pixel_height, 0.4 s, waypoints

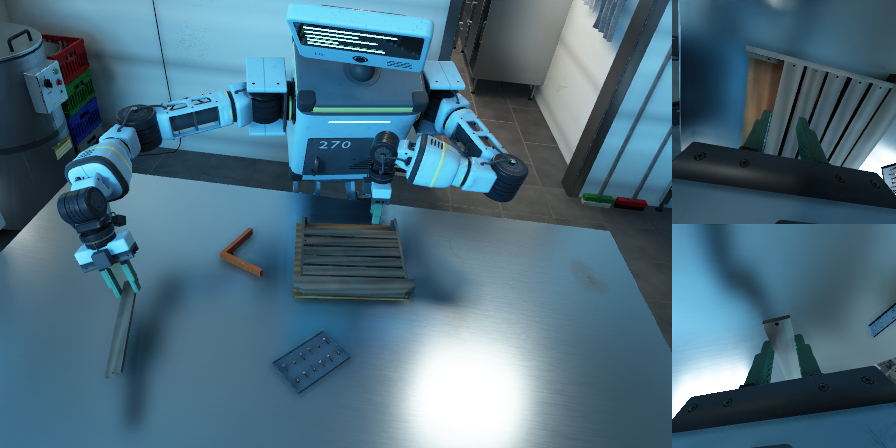R -407 839 773, 34 91 -24, 93 -30 20, 30. L 169 831 1087, 0 100 -1, 3 -1 -100, 36. Base. Camera 937, 5 63 78, 100 -7 0

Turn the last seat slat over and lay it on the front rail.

R189284136499489465485 L374213105 B500500500
